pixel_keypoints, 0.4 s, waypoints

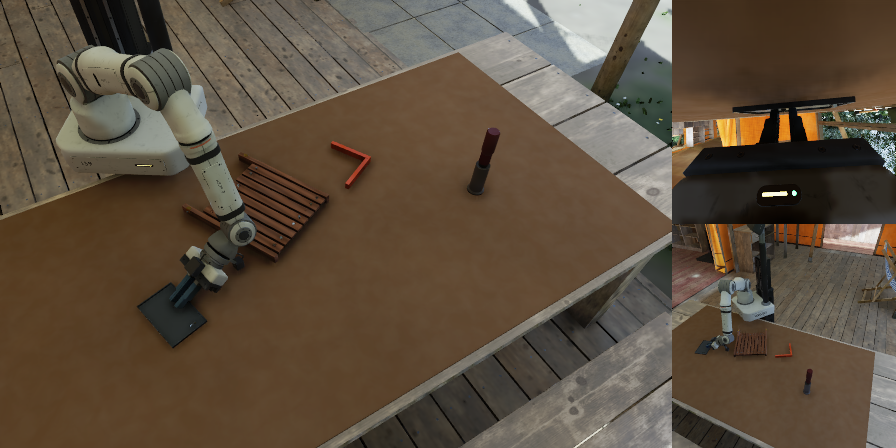R -373 180 1223, -64 76 3, 67 58 -46, 13. Base. Camera 1849, 1 -62 -78

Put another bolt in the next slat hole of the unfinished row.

R374554500340608498344616503 B500500500
